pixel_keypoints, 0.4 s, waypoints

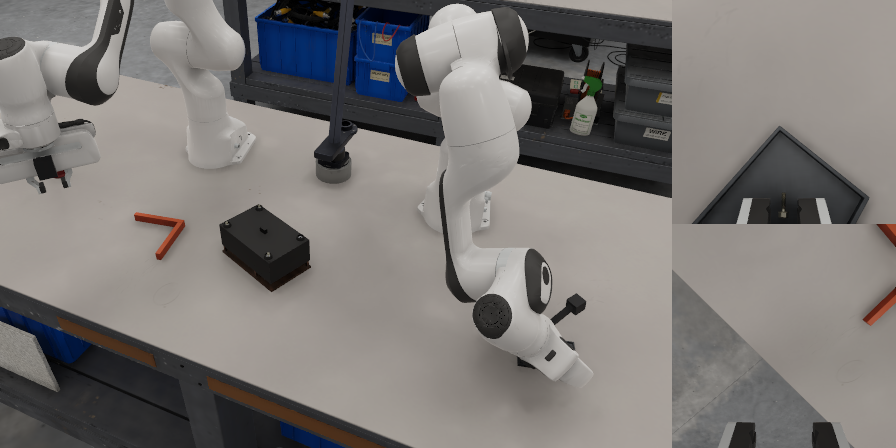R -562 -79 1179, 0 78 63, 90 -27 34, 33. L 427 242 1157, 63 33 70, 49 54 -69, 15. Camera 1697, 1 -78 -63

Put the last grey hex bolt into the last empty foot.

R200360500 L691668505
